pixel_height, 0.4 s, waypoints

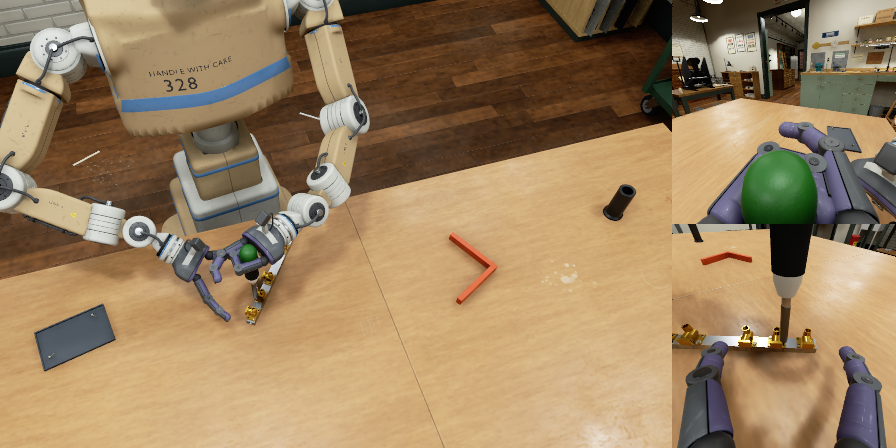R -201 1079 615, 84 47 -28, -32 0 -95, 126, tips 0 -74 146, 0 74 146. L -216 937 549, -70 0 -71, -71 -1 70, 0, tips 0 2 139, 0 18 63. Base. Camera 1131, 1 81 59, 100 -1 0

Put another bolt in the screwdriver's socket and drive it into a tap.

R238285052t500500500i500499500 L217279192501500500500t500495499i497471458 B500500500
